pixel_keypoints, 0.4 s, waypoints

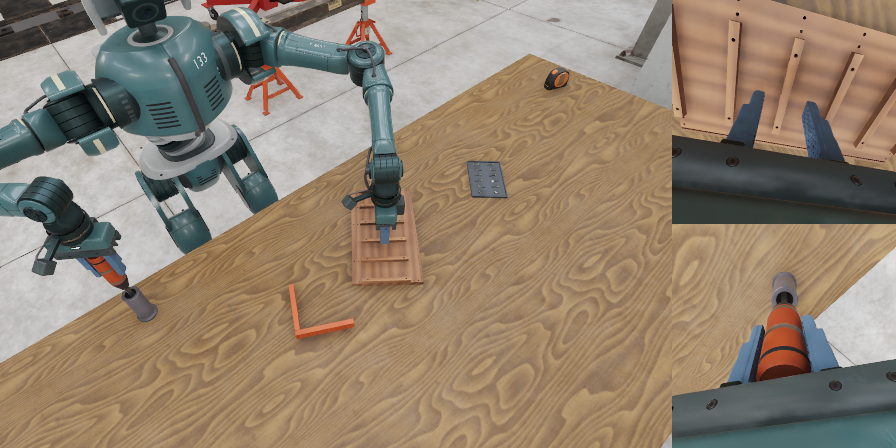R -464 93 832, 7 64 77, -100 9 2, 36. L 120 18 1015, 7 64 77, 1 -77 64, 40. Base. Camera 851, -7 -64 -76

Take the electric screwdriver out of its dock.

R221477434262538442252539441 L547460500 B500500500
